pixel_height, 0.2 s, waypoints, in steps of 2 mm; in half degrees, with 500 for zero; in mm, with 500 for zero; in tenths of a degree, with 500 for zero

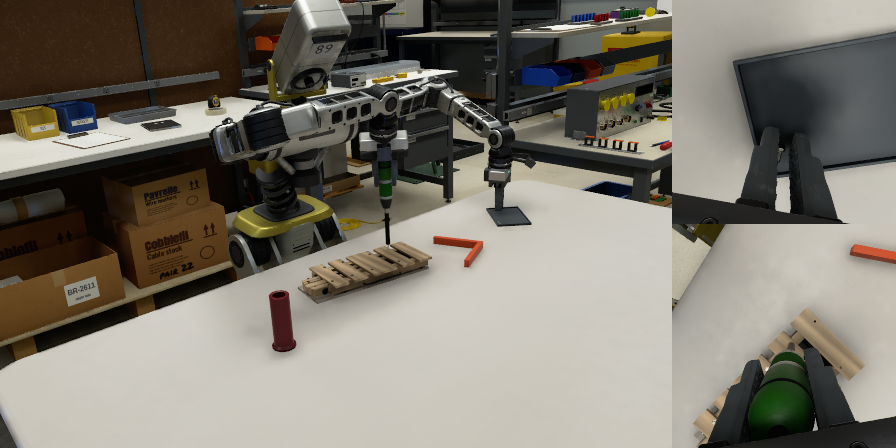R 92 421 1456, 2 97 26, 100 0 -6, 31. L 451 617 1783, -1 100 0, -40 0 -92, 10. Base. Camera 1398, -2 34 94, 100 7 0

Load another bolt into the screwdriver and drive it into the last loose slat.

R385179488500500500490 L498206388500500500500 B500500500
